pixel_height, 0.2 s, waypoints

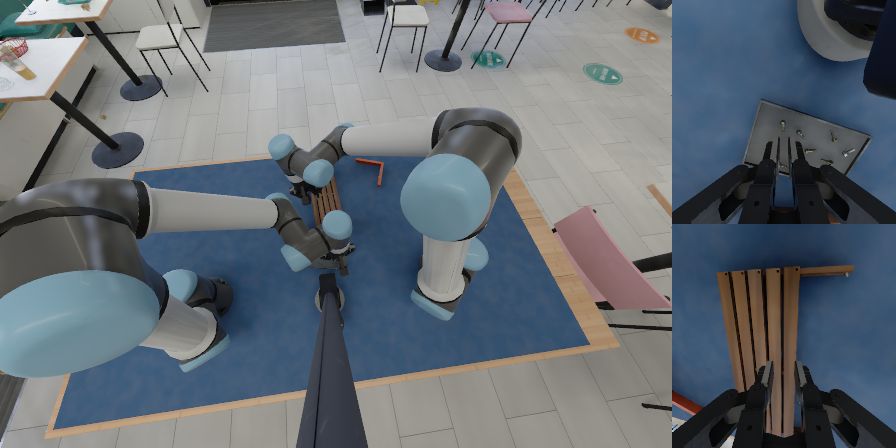R -95 752 482, 22 98 3, -96 22 -17, 24. L 4 798 247, 0 100 0, -97 0 -26, 9. Camera 843, 0 90 43, 100 0 0

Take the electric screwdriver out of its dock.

R311195092500500500500 L336256044500500500501
